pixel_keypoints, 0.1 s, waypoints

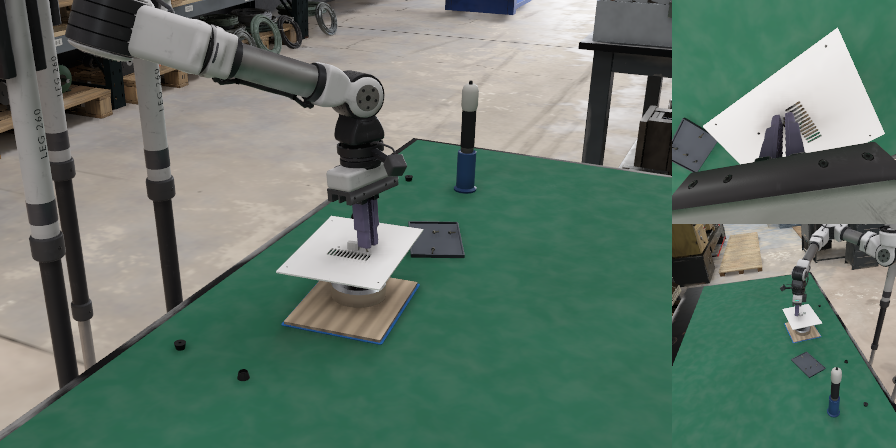R 49 22 1316, 9 94 33, -67 30 -67, 6. Base. Camera 670, -1 -92 -40

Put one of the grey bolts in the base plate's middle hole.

R541418484537520496529526499 B500500500
